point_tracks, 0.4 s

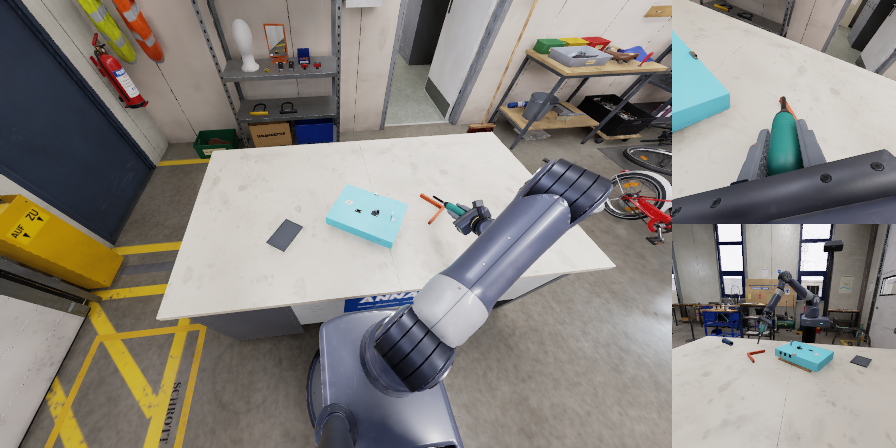R 470 -57 885, -16 -43 89, 76 -63 -17, 31. Base. Head -6 54. Camera 843, 0 -59 -81
0: (475.7, 221.6, 0.778)
1: (448.5, 212.6, 0.889)
2: (459.4, 204.5, 0.880)
base: (0.000, 0.000, 0.000)
head: (-0.103, 0.941)

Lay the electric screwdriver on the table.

0: (483.3, 229.9, 0.785)
1: (460.9, 216.7, 0.895)
2: (471.6, 214.3, 0.889)
